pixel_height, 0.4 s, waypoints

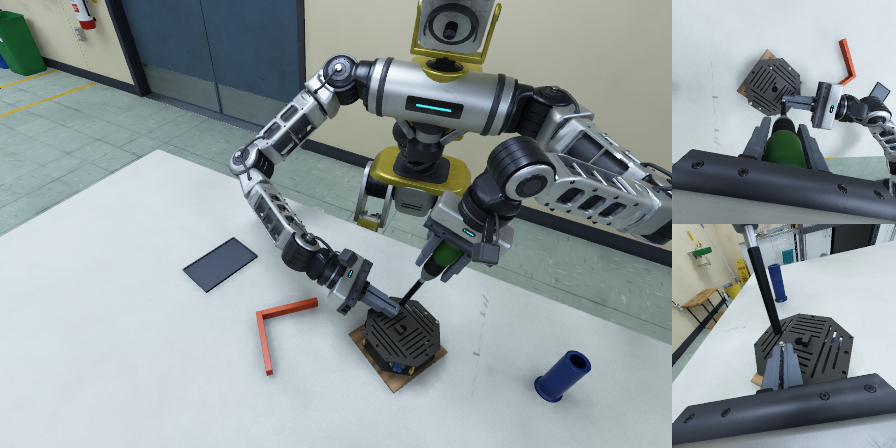R 130 583 388, 86 37 -35, -37 -2 -93, 3. L 177 433 372, -27 96 6, -84 -26 47, 36. Base. Camera 658, 3 68 73, 100 -4 0

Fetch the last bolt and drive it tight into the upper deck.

R390309072501500501503 L434265225500500500490 B500500500
